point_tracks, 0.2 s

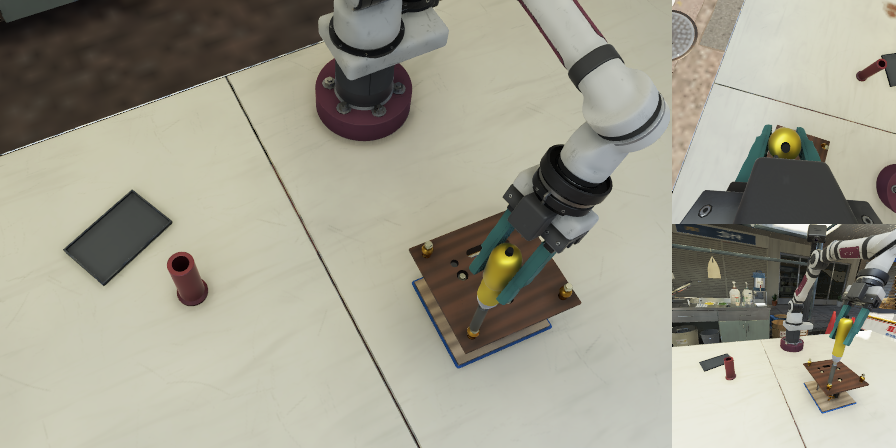R 176 60 785, -32 65 68, -59 -70 40, 34. Camera 1005, 0 -49 -87
0: (550.4, 204.6, 0.703)
1: (510.0, 295.5, 0.774)
2: (476.8, 259.5, 0.796)

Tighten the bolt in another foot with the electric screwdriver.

0: (552.7, 202.0, 0.699)
1: (501.2, 282.1, 0.777)
2: (488.7, 268.6, 0.785)
